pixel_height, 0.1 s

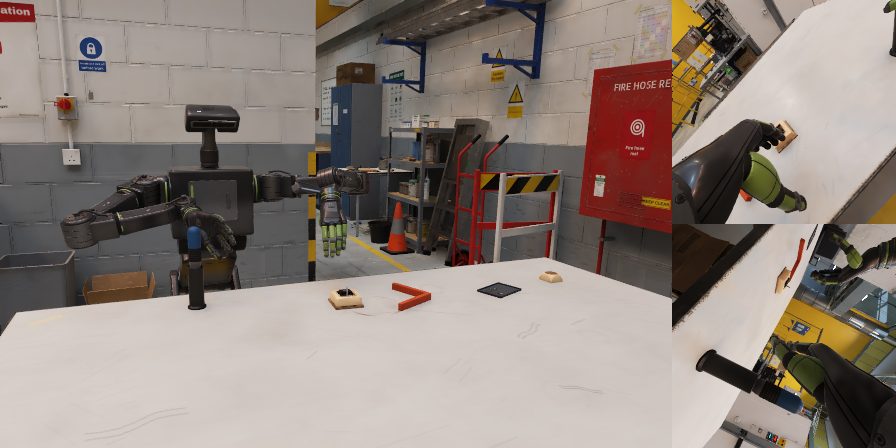R -366 316 1299, -7 26 -96, 100 1 -7, 31, tips 68 88 87, 31 128 112, 6 140 115, -21 132 110, -46 111 95. L -22 348 1409, 1 100 0, -10 0 100, 85, tips 15 3 125, 21 -97 125, 4 -97 125, -12 -98 122, -28 -97 106. Base. Camera 468, 0 19 98, 100 -1 0

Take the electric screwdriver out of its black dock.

R189251142500500500501t500500500i501503496m500500500r500500500l500500500 L326247120500500500501t500500500i500500500m500500500r500500500l500498500 B500500500
